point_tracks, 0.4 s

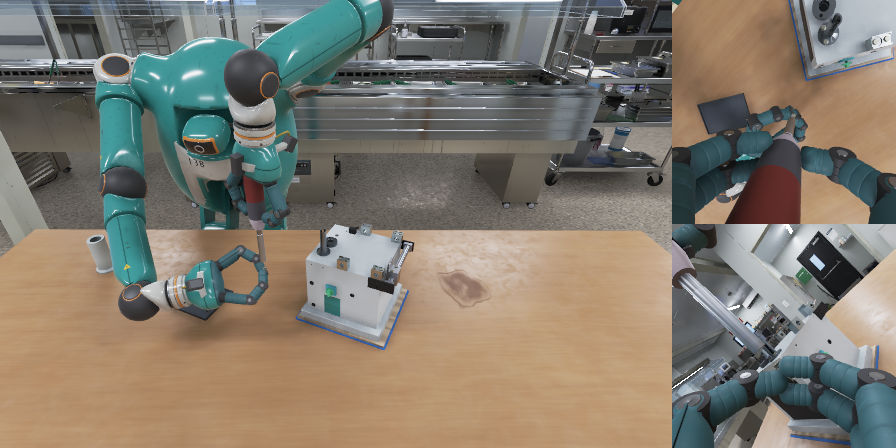R -130 89 707, 97 -22 11, 24 95 -21, 0, tips 0 -6 129, 12 5 130, -12 4 130. L -131 -11 639, -9 77 63, 74 47 -48, 21, tips 0 20 129, 12 -16 130, -12 -21 129. Base. Camera 607, 0 -84 -54
0: (202.8, 284.9, 0.694)
1: (265.5, 264.6, 0.709)
2: (267.6, 274.9, 0.705)
3: (0.000, -0.006, 0.129)
4: (0.012, 0.005, 0.130)
5: (-0.012, 0.004, 0.130)
10: (255.2, 154.3, 0.564)
11: (266.3, 222.0, 0.629)
12: (251.0, 211.0, 0.649)
13: (0.000, 0.020, 0.129)
14: (0.012, -0.016, 0.130)
15: (-0.012, -0.021, 0.129)
base: (0.000, 0.000, 0.000)

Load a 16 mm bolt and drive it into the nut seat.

0: (202.8, 284.9, 0.694)
1: (265.5, 264.6, 0.709)
2: (267.6, 274.8, 0.705)
3: (0.000, -0.005, 0.128)
4: (0.012, 0.004, 0.130)
5: (-0.012, 0.002, 0.129)
10: (257.8, 158.6, 0.570)
11: (265.7, 223.2, 0.639)
12: (255.9, 216.1, 0.652)
13: (0.000, 0.008, 0.122)
14: (0.012, -0.007, 0.125)
15: (-0.012, -0.010, 0.123)
